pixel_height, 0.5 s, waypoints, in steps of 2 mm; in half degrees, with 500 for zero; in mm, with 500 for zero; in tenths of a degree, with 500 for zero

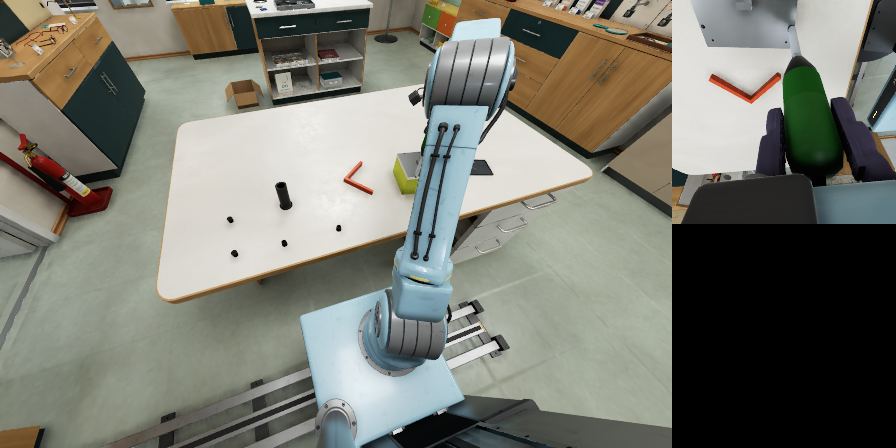R 282 388 624, -17 98 -7, 39 0 -92, 36. Base. Camera 1407, 0 81 58, 100 0 0

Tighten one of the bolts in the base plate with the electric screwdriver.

R427131507500500500490
